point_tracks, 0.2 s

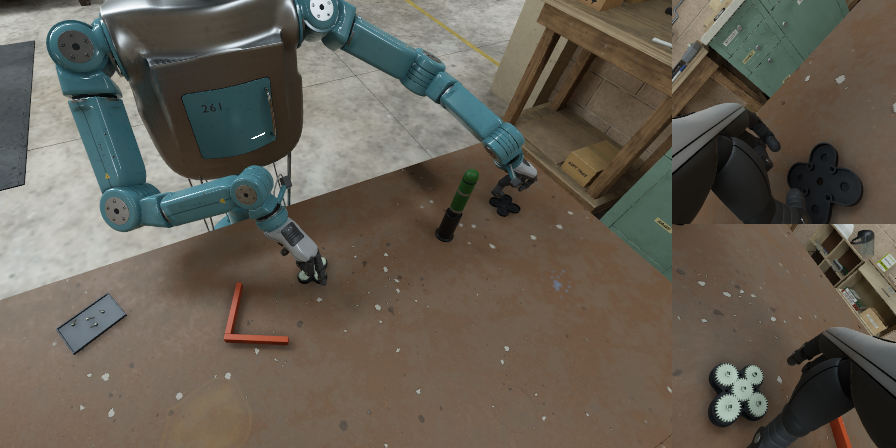R -73 95 793, -3 61 79, 77 52 -38, 72, tips 15 -12 123, 15 106 124, 7 43 74. L 483 -84 984, -3 61 79, -94 25 -23, 32, tips 15 -15 109, 15 -80 110, 7 -44 74. Base. Camera 744, 3 -61 -79
0: (299.3, 233.8, 0.699)
1: (287.5, 253.9, 0.811)
2: (317.6, 277.1, 0.776)
3: (0.015, -0.012, 0.123)
4: (0.015, 0.106, 0.124)
5: (0.007, 0.043, 0.074)
10: (528.4, 160.4, 0.889)
11: (500.8, 195.0, 0.978)
12: (516.4, 190.6, 0.990)
13: (0.015, -0.015, 0.109)
14: (0.015, -0.080, 0.110)
15: (0.007, -0.044, 0.074)
base: (0.000, 0.000, 0.000)

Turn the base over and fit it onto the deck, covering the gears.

0: (299.3, 234.0, 0.699)
1: (287.6, 254.1, 0.811)
2: (317.5, 277.1, 0.776)
10: (525.8, 167.6, 0.887)
11: (497.8, 201.7, 0.976)
12: (514.5, 197.0, 0.989)
13: (0.015, -0.012, 0.112)
14: (0.015, -0.083, 0.113)
15: (0.007, -0.044, 0.073)
